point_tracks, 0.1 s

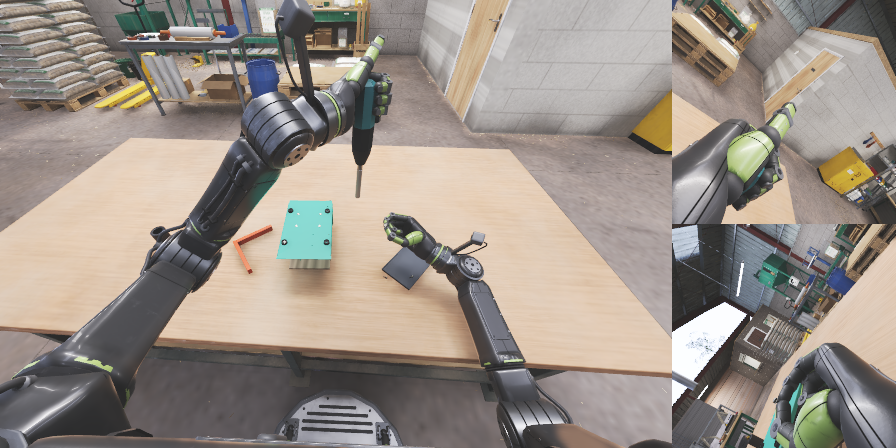R 116 7 585, -98 -10 -19, -5 -74 67, 0, tips 18 39 106, 20 51 108, 7 44 67, -10 42 59, -22 41 53. L 109 -207 362, 98 -8 16, 17 72 -67, 0, tips 65 -96 79, 22 -35 69, 5 -33 71, -11 -32 71, -29 -47 78. Base. Head 2 47. Camera 1369, 0 -68 -73
0: (424.5, 230.5, 0.609)
1: (382.0, 228.9, 0.579)
2: (380.5, 222.9, 0.592)
3: (0.018, 0.039, 0.106)
4: (0.020, 0.051, 0.108)
5: (0.007, 0.044, 0.067)
6: (-0.010, 0.042, 0.059)
7: (-0.022, 0.041, 0.053)
10: (328.6, 88.2, 0.343)
11: (407.7, 91.2, 0.355)
12: (402.9, 86.9, 0.369)
13: (0.065, -0.096, 0.079)
14: (0.022, -0.035, 0.069)
15: (0.005, -0.033, 0.071)
16: (-0.011, -0.032, 0.071)
17: (-0.029, -0.047, 0.078)
base: (0.000, 0.000, 0.000)
head: (0.034, 0.819)

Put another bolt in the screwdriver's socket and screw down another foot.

0: (418.7, 233.1, 0.619)
1: (379.7, 228.3, 0.575)
2: (378.1, 222.2, 0.588)
3: (0.018, 0.041, 0.104)
4: (0.020, 0.048, 0.106)
7: (-0.021, 0.041, 0.053)
10: (355.5, 80.2, 0.340)
11: (435.9, 86.2, 0.348)
12: (430.8, 81.9, 0.361)
14: (0.022, -0.038, 0.063)
15: (0.006, -0.037, 0.064)
16: (-0.011, -0.034, 0.066)
17: (-0.029, -0.046, 0.076)
head: (0.035, 0.820)
